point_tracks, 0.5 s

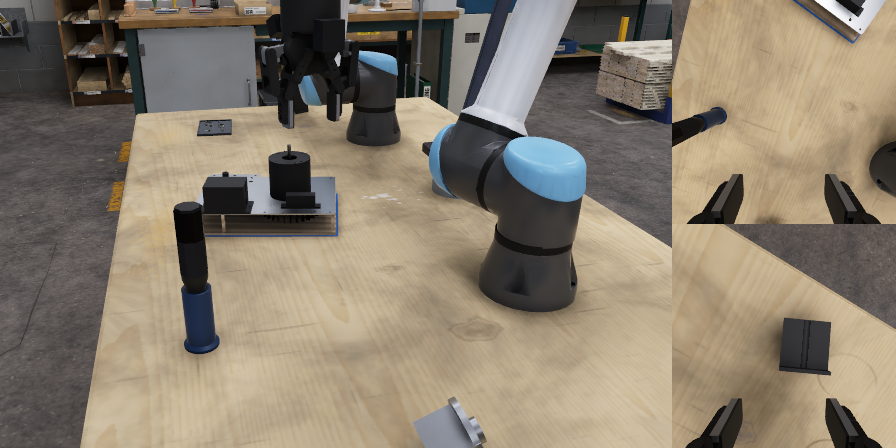R -118 -468 1935, -3 90 44, 72 -29 63, 65. L -33 -151 835, -1 91 41, 83 -22 51, 64. Camera 510, 0 -91 -41
0: (296.3, 29.7, 1.883)
1: (285.7, 72.0, 1.909)
2: (306.8, 68.3, 1.962)
10: (309.5, 13.5, 0.786)
11: (336.2, 104.9, 0.856)
12: (282.2, 112.8, 0.814)

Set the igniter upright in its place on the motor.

0: (297.8, 34.5, 1.905)
1: (286.6, 76.0, 1.935)
2: (308.9, 72.5, 1.983)
10: (308.9, 14.0, 0.787)
11: (336.0, 105.2, 0.857)
12: (282.0, 113.2, 0.815)
